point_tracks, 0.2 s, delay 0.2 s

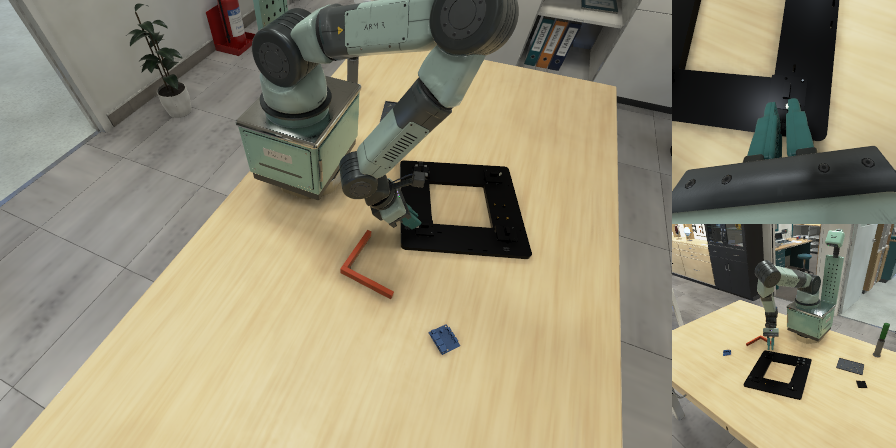R 185 -10 878, 63 39 67, 18 77 -61, 12. Camera 743, -1 -61 -79
0: (384.7, 197.0, 0.797)
1: (409.3, 213.8, 0.888)
2: (413.4, 223.9, 0.868)

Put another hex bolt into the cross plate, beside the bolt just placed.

0: (413.4, 162.7, 0.786)
1: (418.5, 188.1, 0.893)
2: (425.2, 197.0, 0.874)
